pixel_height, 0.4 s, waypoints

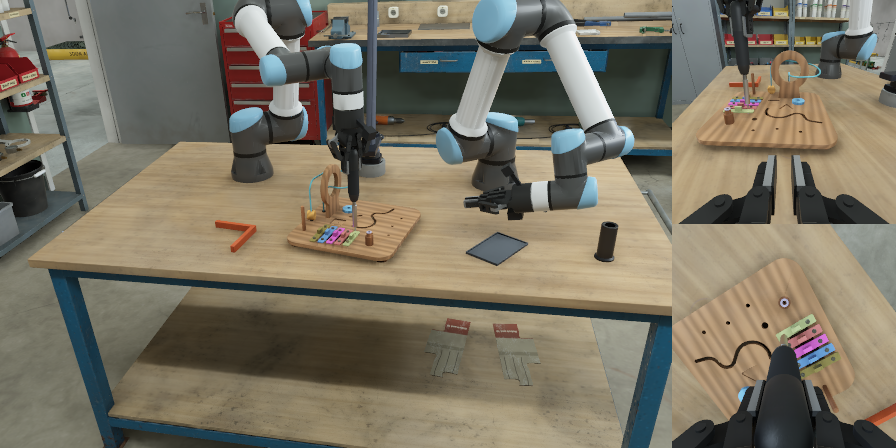R 12 563 1442, 1 100 -2, -82 0 -58, 30. L 331 677 1414, -91 21 37, 37 -1 93, 12. Camera 796, -2 46 89, 100 5 0

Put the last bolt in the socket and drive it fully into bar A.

R350163231500500500491 L473201119500500500500
